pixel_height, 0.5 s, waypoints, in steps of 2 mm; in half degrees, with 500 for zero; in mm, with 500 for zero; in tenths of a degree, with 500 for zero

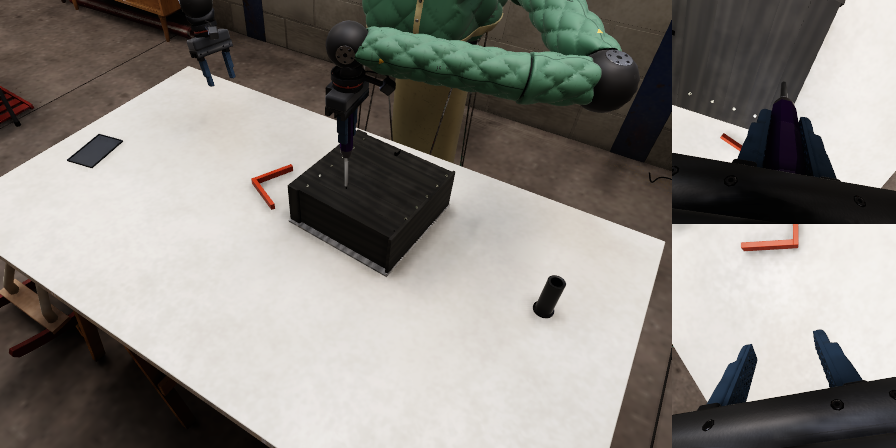R -329 751 1321, 20 95 -23, -74 0 -67, 59. L 22 673 939, 0 100 1, -48 0 -88, 27. Base. Camera 1758, 0 71 70, 100 0 0

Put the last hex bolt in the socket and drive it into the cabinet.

R205054521526501523500 L387162535500500500490 B500500500
